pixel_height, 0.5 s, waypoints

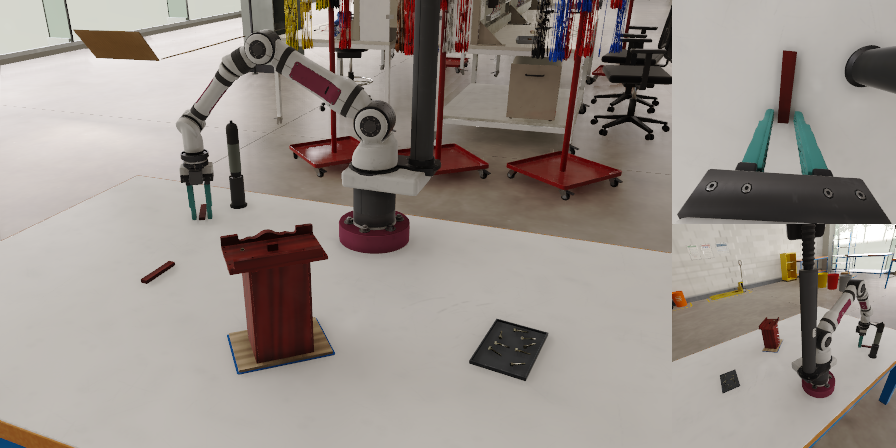R -365 637 1490, 0 100 0, 99 0 13, 29. Camera 649, -1 41 91, 100 2 0

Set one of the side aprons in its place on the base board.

R201213013500500500474
